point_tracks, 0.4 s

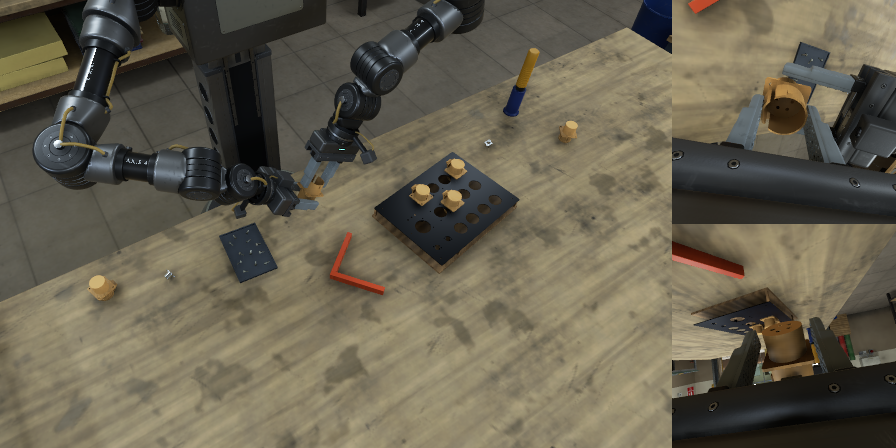R -70 -64 1165, 64 6 77, -53 -68 50, 53. L -48 -96 1146, -44 73 52, -72 6 -69, 42. Base. Camera 1047, 3 -60 -80
0: (265.6, 188.8, 1.073)
1: (312.6, 205.4, 1.147)
2: (296.5, 184.5, 1.183)
10: (337.5, 136.5, 1.083)
11: (303.2, 180.2, 1.124)
12: (324.0, 180.2, 1.167)
base: (0.000, 0.000, 0.000)

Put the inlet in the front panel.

0: (258.5, 187.9, 1.057)
1: (306.7, 204.8, 1.131)
2: (290.6, 183.6, 1.167)
10: (342.9, 129.8, 1.074)
11: (310.1, 174.2, 1.119)
12: (327.6, 174.2, 1.156)
